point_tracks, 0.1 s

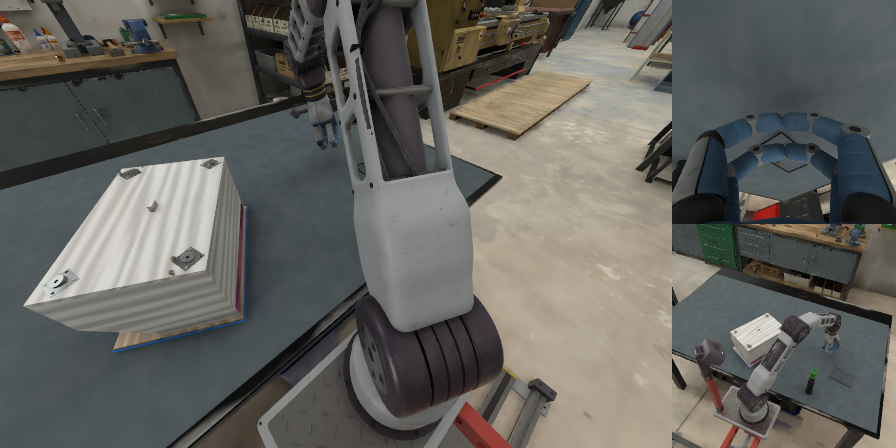R -14 -252 743, 26 66 70, 9 -74 67, 0, tips 18 -9 129, 18 6 128, -18 7 128, -18 -7 128. Base. Camera 429, 0 -70 -72
0: (319.0, 107.1, 0.659)
1: (330.3, 146.5, 0.736)
2: (330.9, 143.3, 0.750)
3: (0.018, -0.009, 0.129)
4: (0.018, 0.006, 0.128)
5: (-0.018, 0.007, 0.128)
6: (-0.018, -0.007, 0.128)
base: (0.000, 0.000, 0.000)

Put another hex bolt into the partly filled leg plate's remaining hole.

0: (333.6, 109.6, 0.673)
1: (339.4, 149.1, 0.751)
2: (342.4, 144.9, 0.766)
3: (0.018, -0.011, 0.131)
4: (0.018, 0.011, 0.131)
5: (-0.018, 0.011, 0.131)
6: (-0.018, -0.011, 0.130)
